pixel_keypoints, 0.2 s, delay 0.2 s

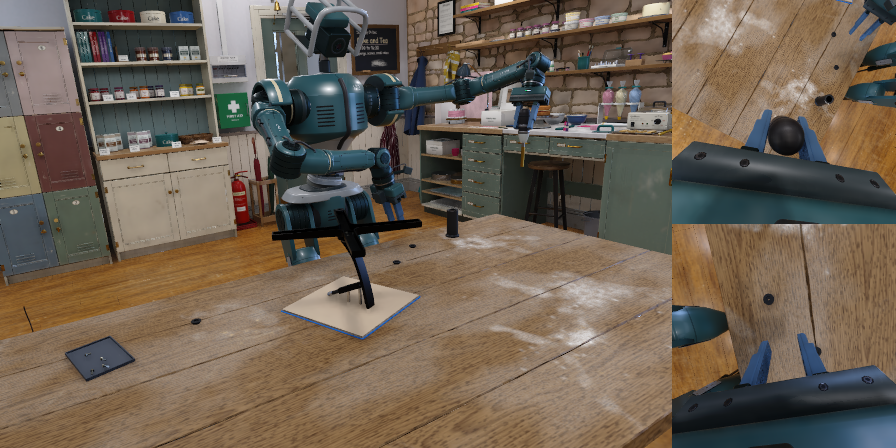R 189 -16 1463, 32 86 39, 55 17 -82, 38. L 600 -316 1490, -24 97 -6, -73 -14 67, 34. Base. Camera 515, -6 -96 -27

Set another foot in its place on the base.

R559462541567505541577511540 L693298500681351492688352508 B500500500
